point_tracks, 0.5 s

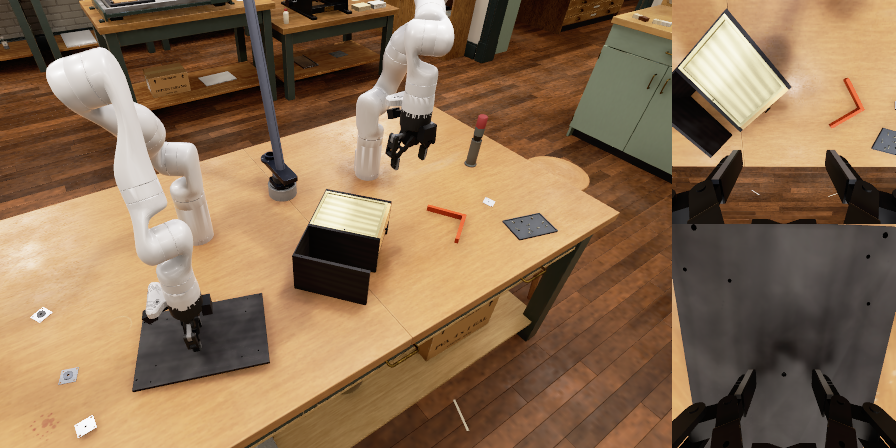R -341 267 1036, -2 75 66, -25 -64 73, 61. L 192 -169 1119, -2 75 66, 84 -35 42, 85. Camera 932, 2 -75 -66
0: (184.5, 301.6, 0.956)
1: (195.3, 346.8, 1.006)
2: (195.1, 319.2, 1.065)
10: (414.5, 117.3, 1.040)
11: (422.8, 153.3, 1.142)
12: (392.2, 164.7, 1.097)

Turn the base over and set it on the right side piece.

0: (191.1, 288.3, 0.935)
1: (197.2, 335.7, 0.983)
2: (197.6, 308.1, 1.041)
10: (414.5, 117.3, 1.040)
11: (422.8, 153.3, 1.141)
12: (392.2, 164.7, 1.097)
